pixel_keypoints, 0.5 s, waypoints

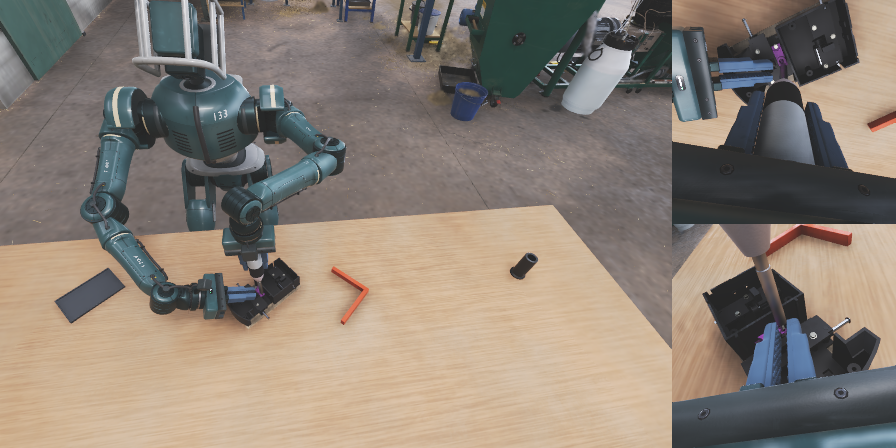R -235 192 877, 85 6 52, 31 73 -61, 8. L -200 99 792, -6 65 76, 99 -7 14, 37. Base. Camera 863, 6 -65 -75

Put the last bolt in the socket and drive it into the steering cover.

R368606501413594504415611498 L412515508424559503415561510
